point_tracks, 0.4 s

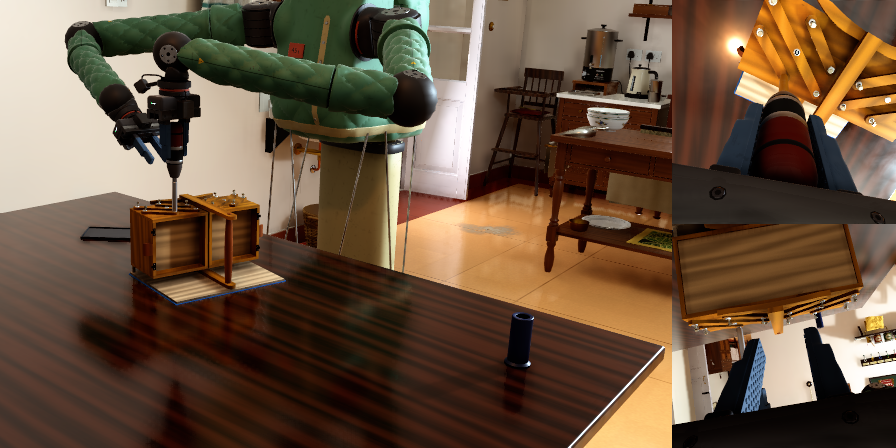R -436 -163 1953, 58 72 -39, 68 -16 71, 33. L -349 -157 1727, -5 96 27, 60 -18 78, 35. Camera 631, 5 -96 -27
0: (132.6, 123.3, 2.000)
1: (147.0, 157.4, 1.934)
2: (165.4, 155.2, 1.972)
10: (173.3, 94.5, 1.695)
11: (182.9, 149.0, 1.749)
12: (163.4, 151.9, 1.706)

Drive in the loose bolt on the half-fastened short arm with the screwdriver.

0: (132.7, 123.2, 1.999)
1: (147.0, 157.4, 1.934)
2: (165.4, 155.1, 1.972)
10: (173.5, 95.9, 1.696)
11: (181.4, 150.5, 1.746)
12: (165.4, 152.9, 1.711)
